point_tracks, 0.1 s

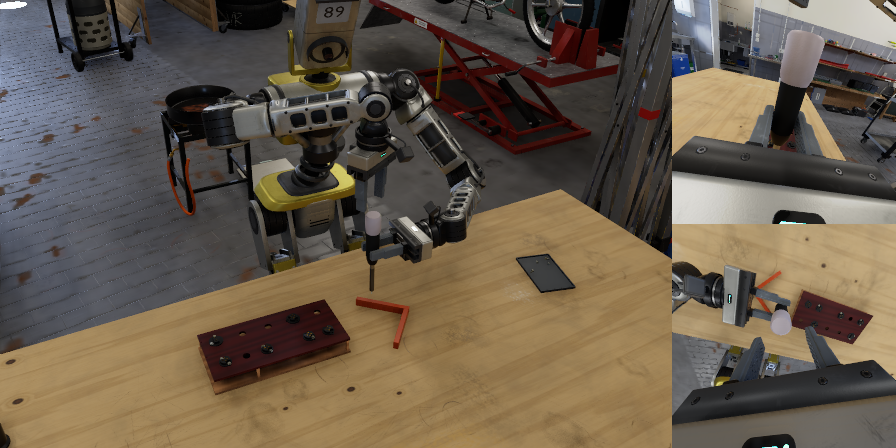R 70 -53 1299, -1 83 55, -57 45 -69, 58. L 76 57 1369, -90 24 -36, -43 -50 76, 29. Base. Camera 1794, 0 -84 -55
0: (371.9, 144.0, 1.233)
1: (379.5, 189.2, 1.326)
2: (359.1, 205.2, 1.272)
10: (418.2, 235.6, 1.412)
11: (365.0, 243.4, 1.388)
12: (375.8, 255.5, 1.351)
base: (0.000, 0.000, 0.000)

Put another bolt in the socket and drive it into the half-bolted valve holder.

0: (374.7, 146.1, 1.239)
1: (382.5, 191.1, 1.331)
2: (362.3, 207.2, 1.278)
10: (417.8, 233.8, 1.411)
11: (367.8, 245.1, 1.376)
12: (372.1, 249.9, 1.361)
